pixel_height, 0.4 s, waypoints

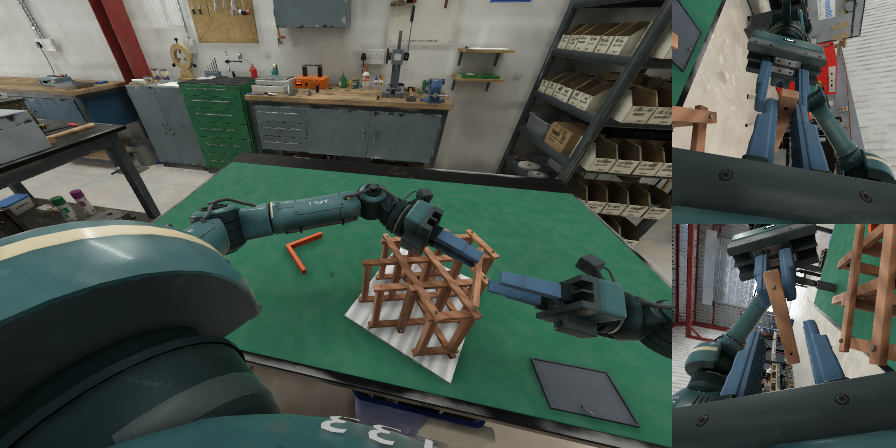R 267 320 254, -93 -1 37, 15 90 40, 36. L 232 306 300, 76 14 -63, -17 -90 -40, 14. Base. Head 42 38. Camera 579, 0 62 79, 100 0 0

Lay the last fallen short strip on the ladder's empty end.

R481277259 L470256273500500500486 B500500500 E500500
